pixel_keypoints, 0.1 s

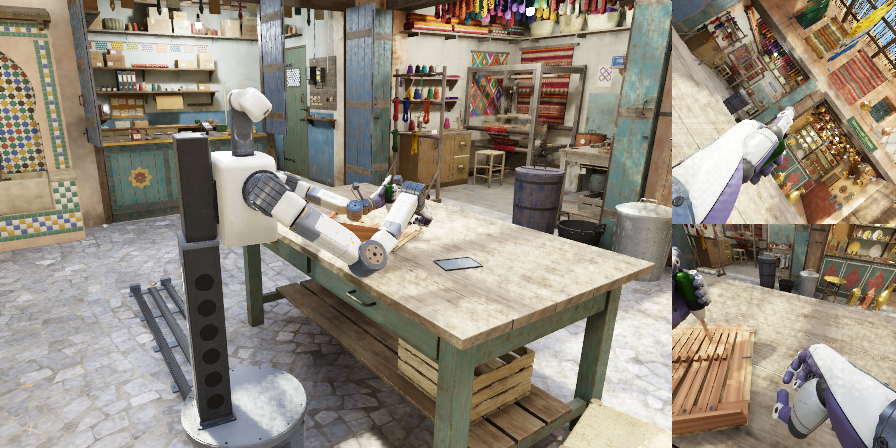R 286 6 1740, -28 72 64, 83 -16 54, 1, tips 17 35 106, 18 59 108, 6 43 74, -10 40 66, -21 39 60. L 280 -143 1970, 95 -15 -28, -19 43 -88, 0, tips 68 -94 79, 21 -46 88, 5 -39 81, -11 -36 77, -29 -45 78. Base. Camera 609, -1 -96 -28

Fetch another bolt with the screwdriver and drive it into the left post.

R587466500573501502575500498t500501500i500500500m500500500r500500500l500500500 L537450497564444497564442497t496499501i500501496m500499495r500499496l500500498 B500500500
